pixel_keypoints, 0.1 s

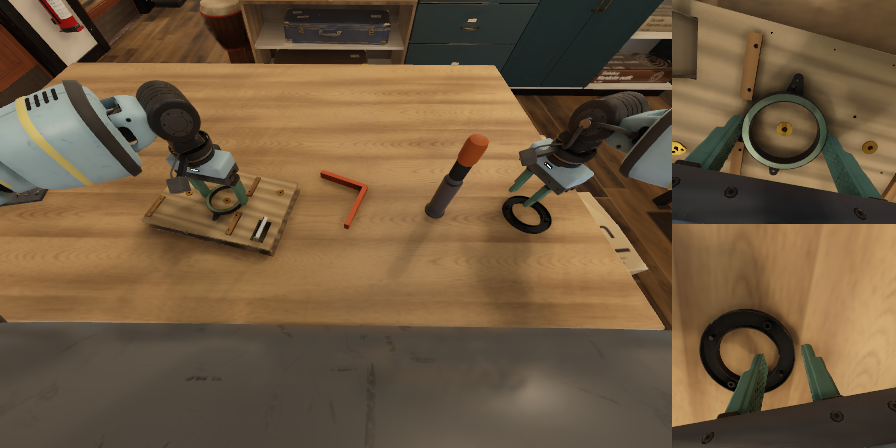R 455 -71 574, 1 51 86, -35 -80 48, 37. L -259 -66 545, 0 52 86, -97 -20 12, 85. Base. Camera 487, 0 -51 -86

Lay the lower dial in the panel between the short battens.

R724400500 L363399506371452504407463506 B500500500
